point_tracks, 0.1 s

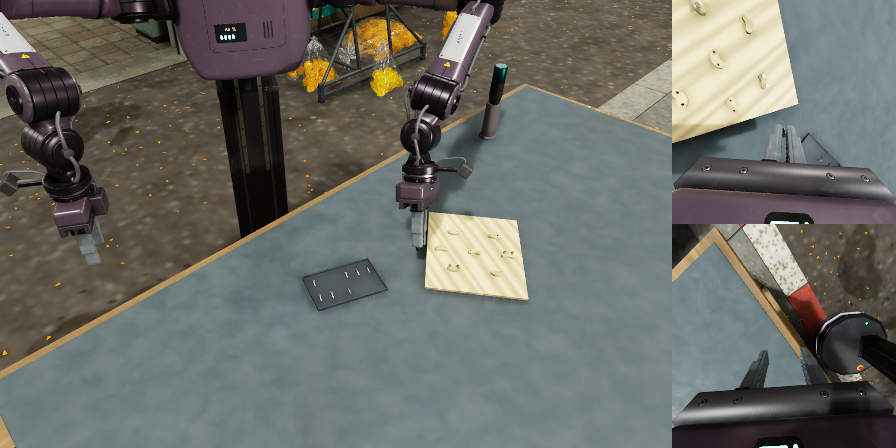R -422 41 924, 1 77 64, -23 -62 75, 44. L 166 32 1061, 2 97 25, -45 23 -86, 6. Base. Camera 772, -1 -77 -64
0: (71.1, 191.0, 0.847)
1: (91.4, 258.9, 0.900)
2: (95.4, 235.1, 0.948)
10: (419.0, 179.8, 1.031)
11: (415.7, 240.7, 1.050)
12: (419.8, 237.3, 1.073)
base: (0.000, 0.000, 0.000)

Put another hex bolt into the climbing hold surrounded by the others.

0: (71.0, 191.0, 0.847)
1: (91.4, 258.9, 0.899)
2: (95.4, 235.1, 0.947)
10: (447.1, 179.5, 1.024)
11: (437.3, 238.2, 1.058)
12: (438.6, 234.8, 1.076)
